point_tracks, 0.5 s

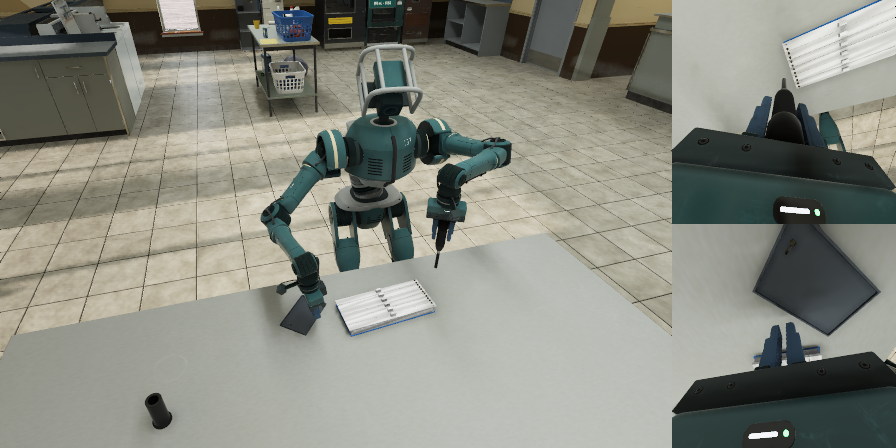R -62 283 1256, 13 80 59, -36 -51 78, 8. L 329 37 1237, 0 82 57, -97 -13 20, 35. Base. Camera 999, 0 -82 -57
0: (308.9, 285.6, 1.186)
1: (316.7, 315.3, 1.245)
2: (313.8, 309.3, 1.267)
10: (446.4, 201.9, 1.169)
11: (431.5, 233.5, 1.243)
12: (449.5, 235.9, 1.232)
base: (0.000, 0.000, 0.000)

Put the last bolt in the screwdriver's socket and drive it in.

0: (290.3, 287.2, 1.184)
1: (290.8, 318.1, 1.242)
2: (295.0, 311.6, 1.264)
10: (446.4, 201.7, 1.169)
11: (437.2, 234.0, 1.239)
12: (443.7, 234.9, 1.235)
